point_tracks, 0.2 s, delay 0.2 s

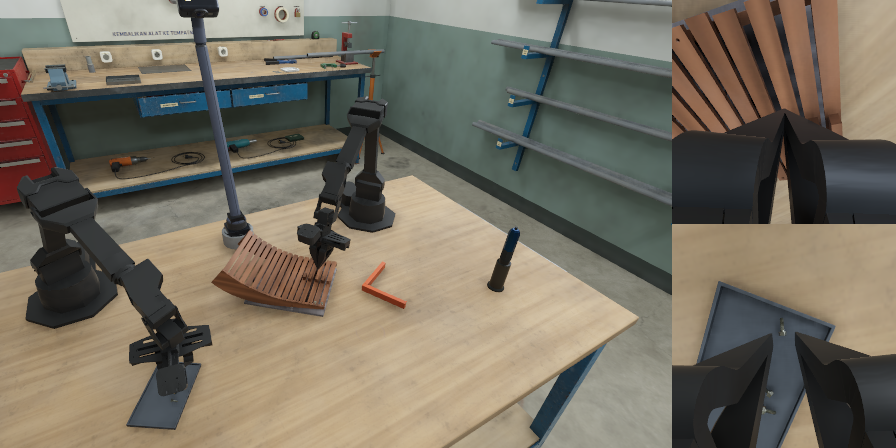R -338 306 826, -11 71 69, 93 -17 32, 16. L -49 119 1079, -17 93 32, 88 29 -38, 0. Camera 751, 4 -84 -54
0: (168.1, 336.2, 0.743)
1: (170.0, 366.7, 0.820)
2: (187.5, 361.9, 0.832)
10: (324.3, 225.6, 1.041)
11: (320.6, 266.2, 1.075)
12: (314.5, 263.8, 1.083)

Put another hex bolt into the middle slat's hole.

0: (169.5, 339.7, 0.751)
1: (171.2, 369.6, 0.828)
2: (188.6, 364.8, 0.840)
10: (324.7, 229.6, 1.049)
11: (321.2, 269.7, 1.084)
12: (315.2, 267.4, 1.092)
